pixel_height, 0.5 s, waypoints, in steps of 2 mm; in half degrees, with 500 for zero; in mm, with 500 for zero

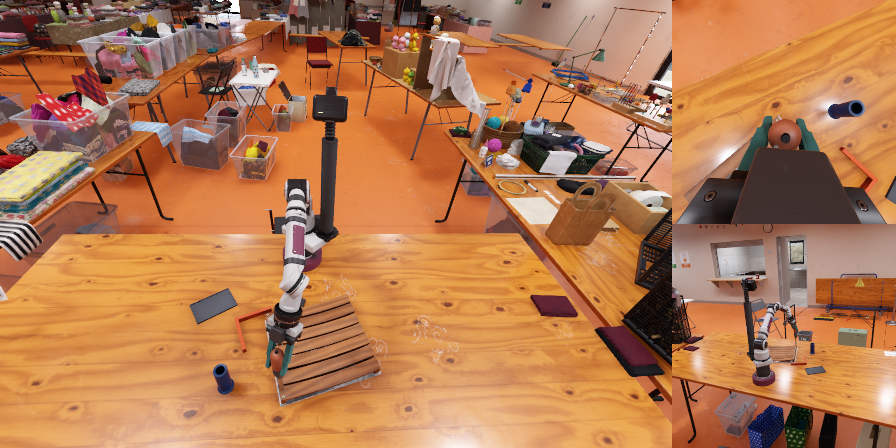R -116 792 399, -18 91 -37, -90 0 45, 34. Camera 979, 3 62 78, 100 -5 0

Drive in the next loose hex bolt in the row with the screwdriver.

R275365094500500501466
